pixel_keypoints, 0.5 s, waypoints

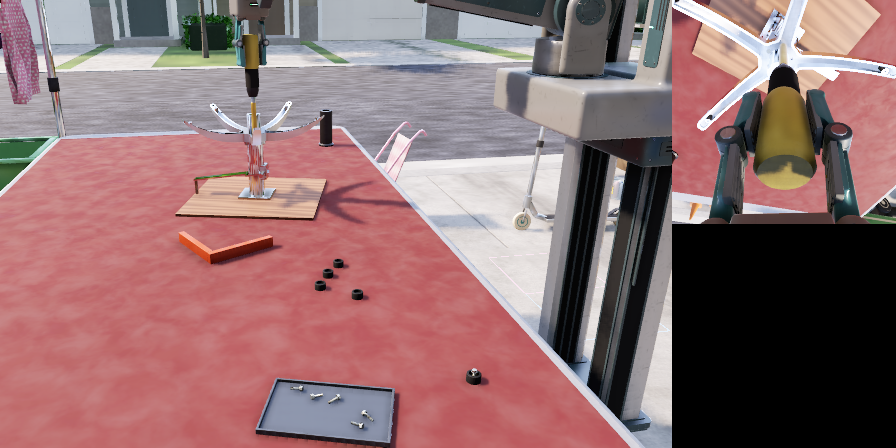R -181 -354 1286, 0 93 36, -87 18 -47, 34. Base. Camera 456, 0 -93 -36

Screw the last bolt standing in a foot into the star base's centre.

R411125475423204473405204477
